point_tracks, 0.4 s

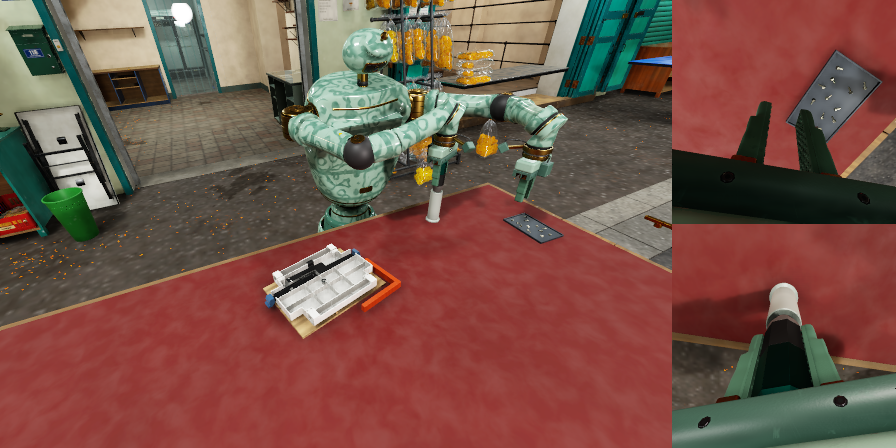R 335 -145 993, 4 83 55, -67 43 -60, 33. L 553 -84 900, 5 84 55, 79 -37 49, 25. Base. Camera 598, -5 -83 -55
0: (443.1, 142.9, 0.927)
1: (441.2, 175.9, 1.009)
2: (433.5, 181.6, 0.977)
10: (533.8, 156.0, 0.834)
11: (525.0, 192.2, 0.911)
12: (517.7, 197.2, 0.889)
base: (0.000, 0.000, 0.000)

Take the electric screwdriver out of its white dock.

0: (444.7, 128.0, 0.903)
1: (440.4, 164.7, 0.976)
2: (437.4, 166.7, 0.964)
10: (533.8, 155.8, 0.834)
11: (525.0, 192.1, 0.911)
12: (517.6, 197.0, 0.889)
